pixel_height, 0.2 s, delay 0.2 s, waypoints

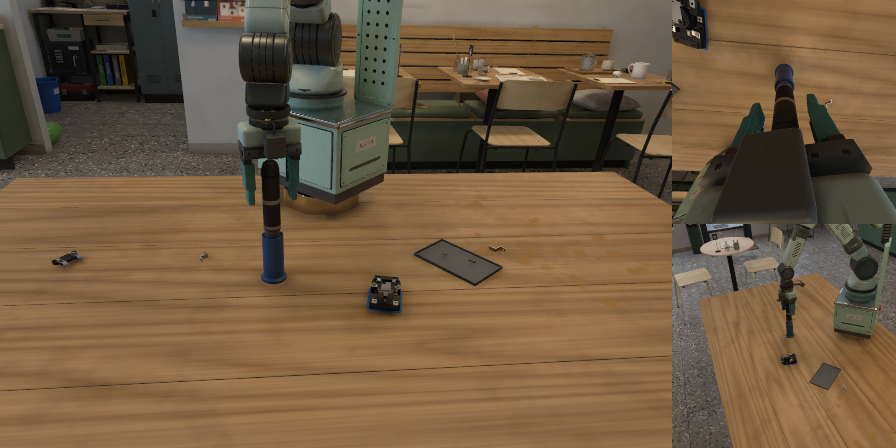R -102 337 774, 0 100 0, -94 0 -35, 62. Camera 508, 1 45 89, 100 -3 0

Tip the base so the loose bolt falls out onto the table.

R270172209500500501500
